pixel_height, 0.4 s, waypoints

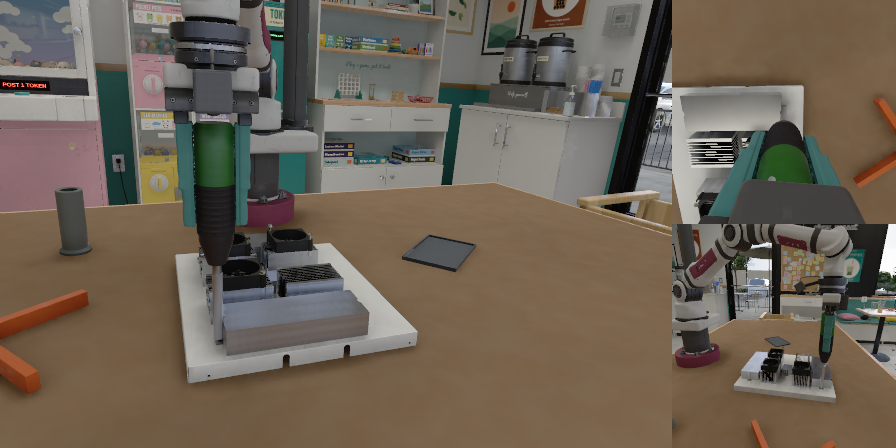R -112 134 442, 0 100 -1, -97 0 -25, 37. Camera 298, 2 30 95, 100 -5 0

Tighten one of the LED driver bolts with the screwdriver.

R215215161501500500490
